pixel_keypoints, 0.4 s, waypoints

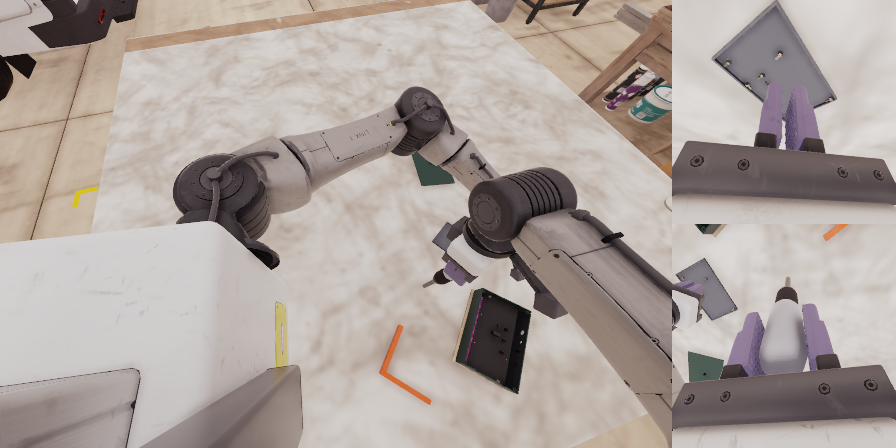R 228 77 399, 12 58 81, -82 51 -25, 34. L 406 63 647, -1 38 93, -100 2 -2, 8. Base. Camera 1456, 0 -42 -91

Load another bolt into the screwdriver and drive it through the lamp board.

R658507495633555490621571503 L668508502633531500644529503 B500500500
